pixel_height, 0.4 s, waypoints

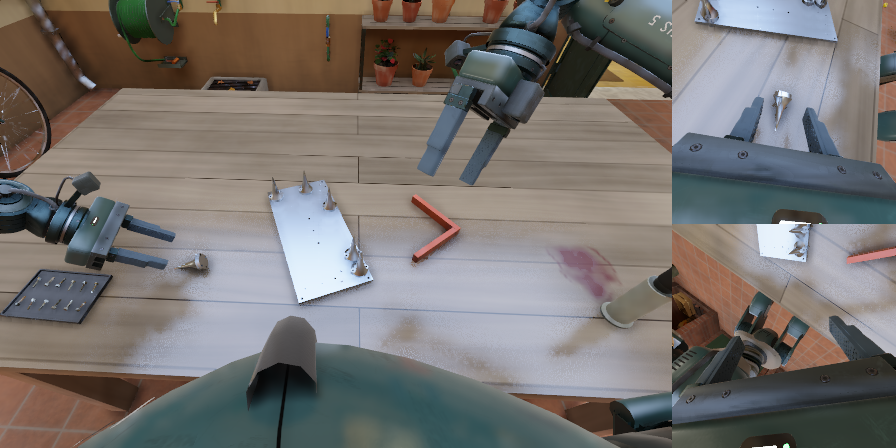R 149 237 302, -36 84 -40, 70 53 47, 110. L -313 431 319, 77 63 11, 14 -1 -99, 52. Base. Camera 498, 0 75 66, 100 0 0

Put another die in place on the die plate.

R451169261 L200260017500499500500 B500500500
